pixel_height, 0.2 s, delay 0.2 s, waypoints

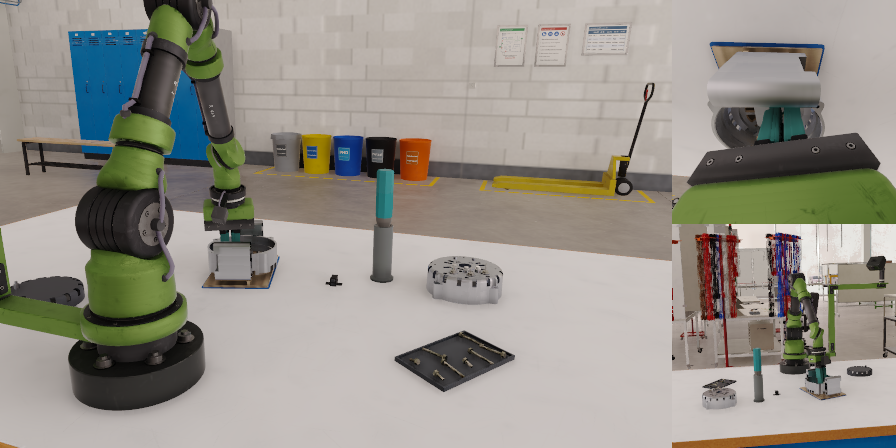R -210 343 994, -3 99 15, -98 1 -20, 8. Camera 383, 0 26 97, 100 -1 0

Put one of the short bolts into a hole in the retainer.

R230259036499500500492
